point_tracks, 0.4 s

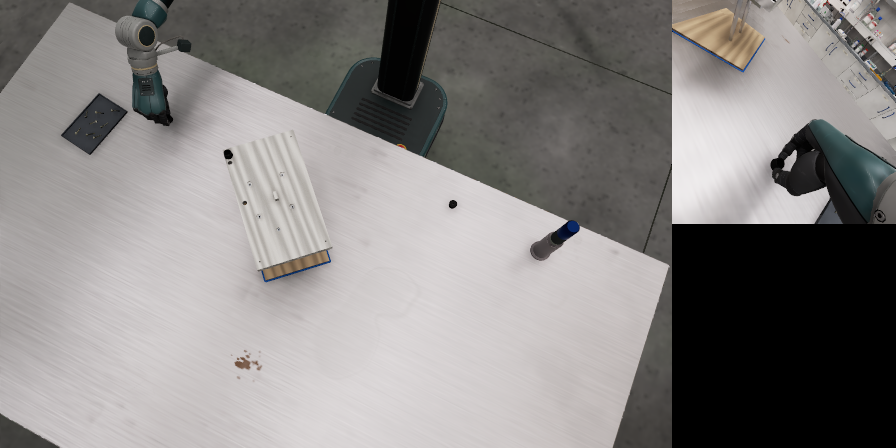R -428 -271 1421, 0 30 95, 6 95 -30, 5, tips 15 33 124, 16 61 126, 6 45 63, -10 43 56, -22 42 51. Base. Camera 1310, 1 -31 -95
0: (150.8, 90.6, 1.306)
1: (165.6, 111.4, 1.425)
2: (165.3, 120.1, 1.417)
3: (0.015, 0.033, 0.124)
4: (0.016, 0.061, 0.126)
5: (0.006, 0.045, 0.063)
6: (-0.010, 0.043, 0.056)
7: (-0.022, 0.042, 0.051)
base: (0.000, 0.000, 0.000)

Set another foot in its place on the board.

0: (155.5, 96.3, 1.243)
1: (174.3, 118.0, 1.360)
2: (174.0, 125.4, 1.354)
3: (0.016, 0.043, 0.122)
4: (0.017, 0.052, 0.123)
7: (-0.021, 0.042, 0.051)
